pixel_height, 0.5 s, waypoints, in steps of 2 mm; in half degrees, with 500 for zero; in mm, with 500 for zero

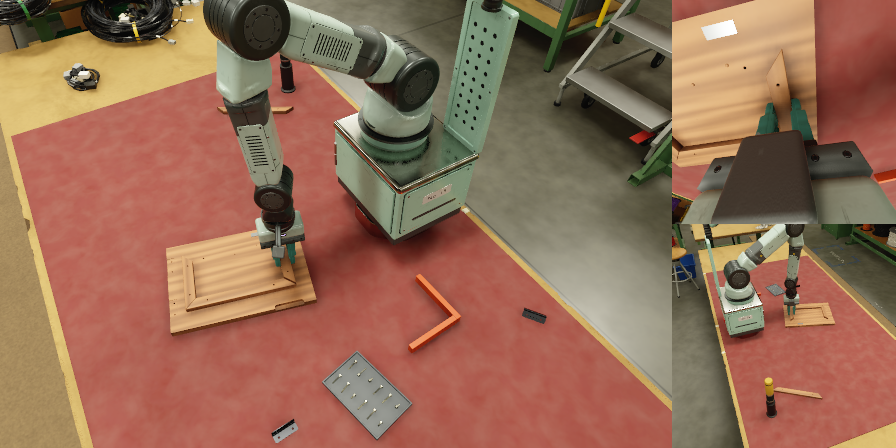R -127 897 677, 0 100 0, 97 0 26, 22. Camera 1690, -1 76 65, 100 1 0

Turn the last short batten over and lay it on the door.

R283258394500500500478
